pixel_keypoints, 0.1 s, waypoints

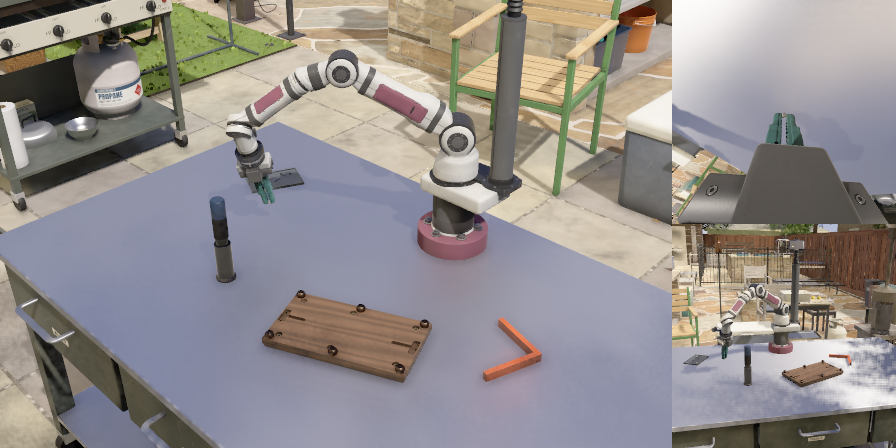R -171 -65 2104, 22 66 72, -98 12 18, 6. Camera 1114, -3 -85 -52

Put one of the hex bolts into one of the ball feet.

R418421472435480465428482463
